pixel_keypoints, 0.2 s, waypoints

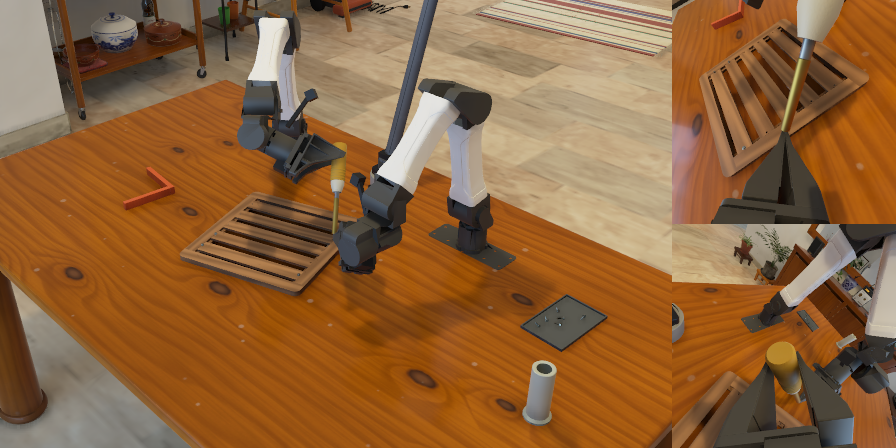R 8 -148 1778, 89 46 -6, 3 -20 -98, 31. L 1 27 1735, -52 28 81, 85 15 50, 0. Camera 1026, -2 -84 -54

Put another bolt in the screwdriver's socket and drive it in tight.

R454358500502399497503392503 L531493500503519499497516501
